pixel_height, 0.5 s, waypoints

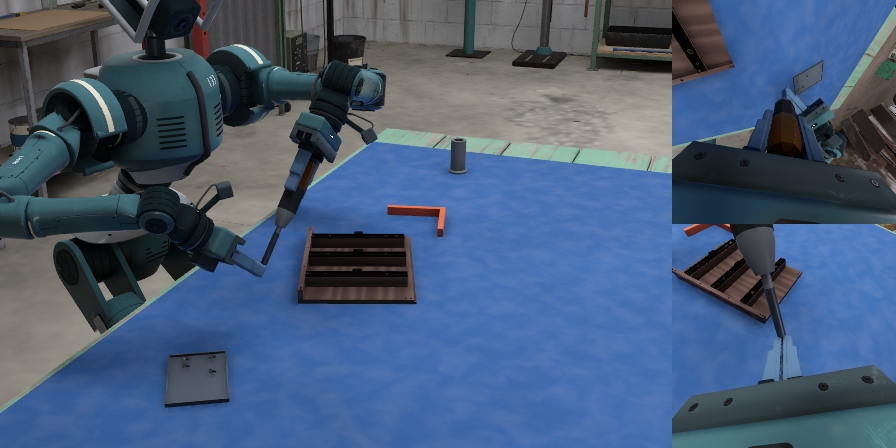R -146 637 1411, 68 65 34, 58 -20 -79, 1. L -77 518 1489, -40 79 -47, -27 -59 -76, 32. Base. Camera 747, -1 37 93, 100 1 0

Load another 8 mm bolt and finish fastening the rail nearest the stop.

R255268110500500500499 L294186229456588446468 B500500500
